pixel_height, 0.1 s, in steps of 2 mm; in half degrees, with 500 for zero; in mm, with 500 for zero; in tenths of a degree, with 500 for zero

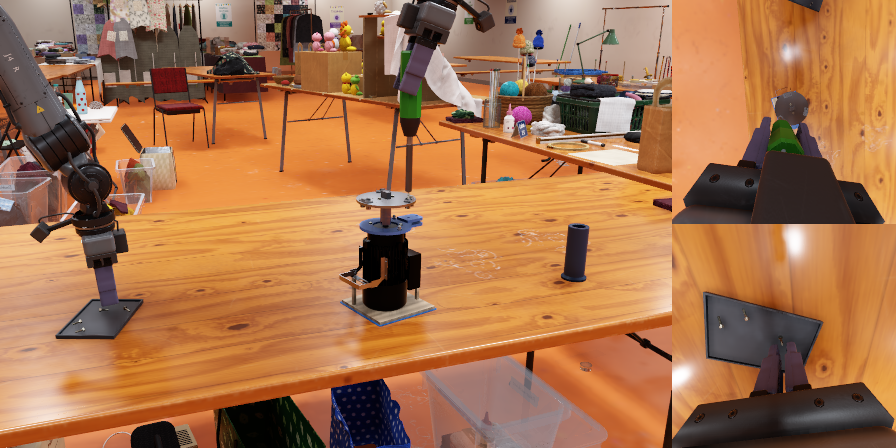R -403 447 1058, 6 100 2, -39 0 92, 10. L 110 86 1043, -34 94 -4, -9 1 100, 37. Base. Camera 1236, 0 29 96, 100 1 0

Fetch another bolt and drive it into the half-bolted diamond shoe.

R108297393500500501503 L406083576500500500463 B500500500
